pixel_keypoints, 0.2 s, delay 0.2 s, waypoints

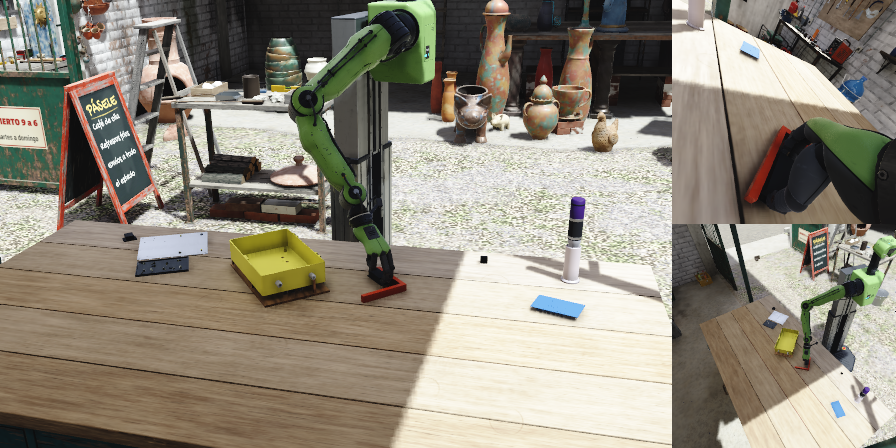R 116 135 1861, 4 92 39, 49 32 -81, 49, tips 15 13 124, 24 77 125, 6 78 125, -10 43 56. Base. Camera 1590, -3 -93 -37

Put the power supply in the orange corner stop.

R541515500536569497547580504t501522496i499488498m500489497r500499500 B500500501
